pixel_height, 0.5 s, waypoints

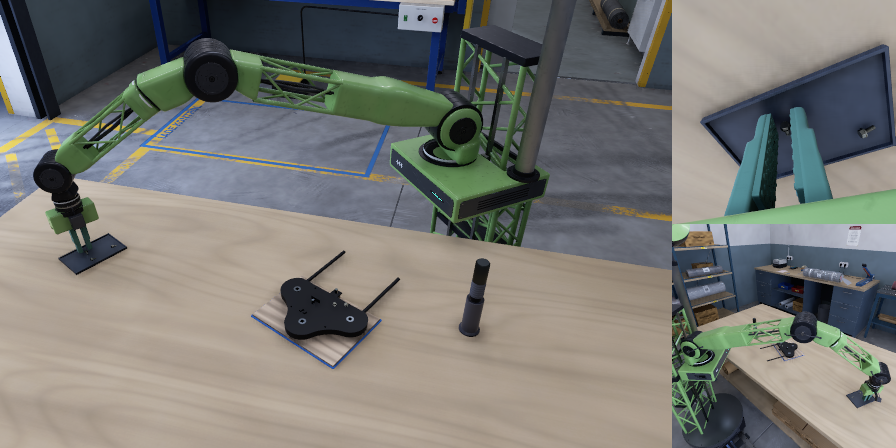R -681 917 1143, 6 100 -7, 76 0 65, 13. Base. Camera 923, 0 59 81, 100 0 0

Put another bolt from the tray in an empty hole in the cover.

R085252000500501500500 B500500500
